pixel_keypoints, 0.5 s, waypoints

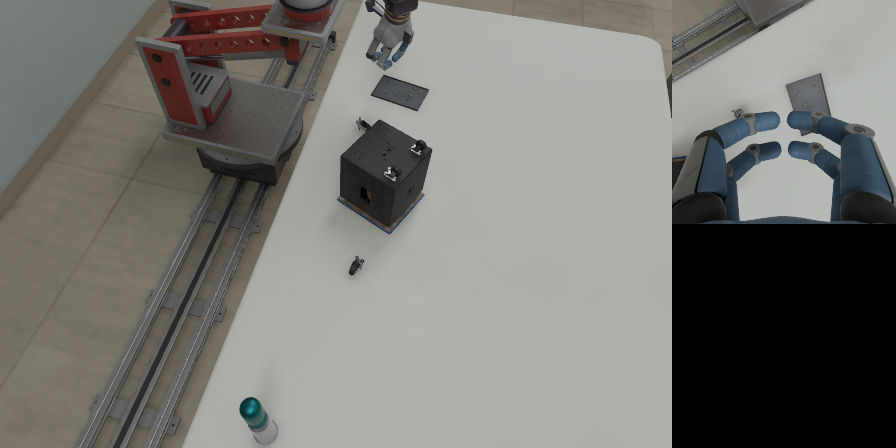R 129 -426 1259, -7 36 93, 68 -67 31, 6, tips 18 -11 131, 18 11 131, -18 11 131, -18 -11 131. Base. Camera 1001, 0 -54 -84

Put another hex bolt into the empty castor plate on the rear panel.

R560210574547267559547260560i500500500m500499500r500500500 B500500500
